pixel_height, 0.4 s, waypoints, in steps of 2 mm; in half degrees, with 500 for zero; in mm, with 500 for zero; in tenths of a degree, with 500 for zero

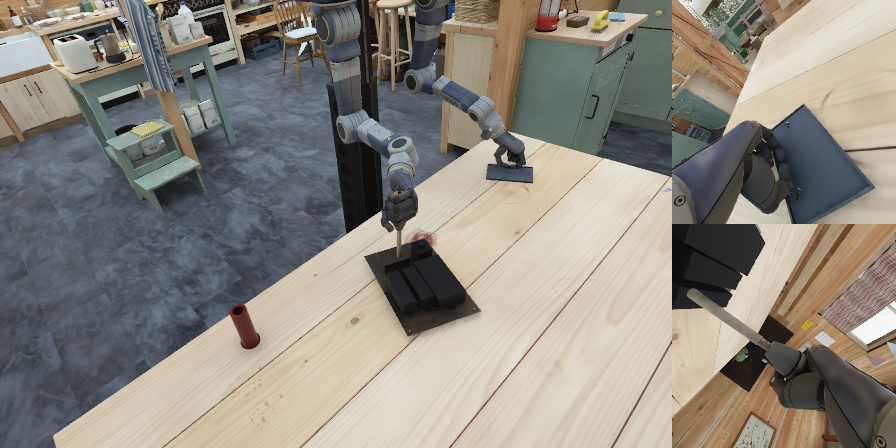R 33 570 703, -75 9 -66, 66 9 -74, 0, tips 36 63 103, 20 35 71, 6 34 70, -9 31 65, -22 31 61. L 518 802 1225, 0 100 0, -93 0 36, 0, tips 18 -37 105, 19 -57 107, 7 -43 67, -9 -41 60, -21 -40 54. Base. Camera 1562, -7 62 78, 99 12 0

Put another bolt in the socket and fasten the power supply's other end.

R379222496500500500500t499503499i501509486m500510489r499510487l501509489 L508165385500500500503t499503501i499498501m500500508r500500506l500501505 B500500500
